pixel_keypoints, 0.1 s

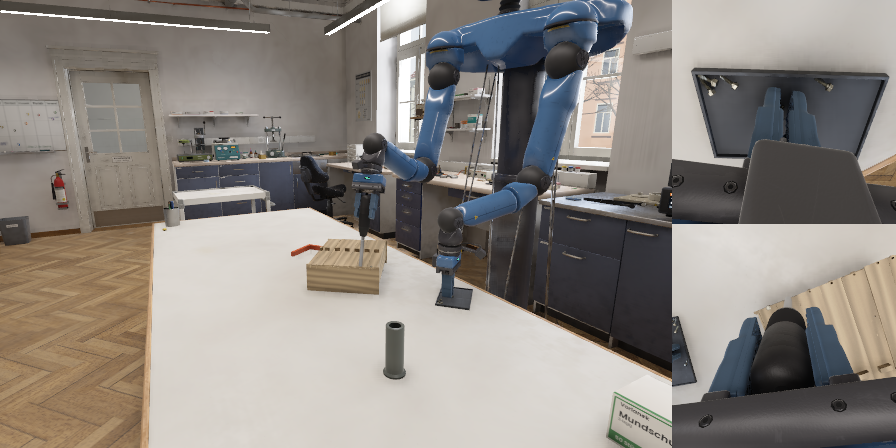R 88 -30 1213, -16 98 -12, -92 -10 38, 36. L 339 207 1198, 3 97 23, 51 -21 83, 8. Base. Camera 501, -2 -97 -23

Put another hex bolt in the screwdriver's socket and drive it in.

R538432522537486515523484512 L611546501611598504607605498 B500500500
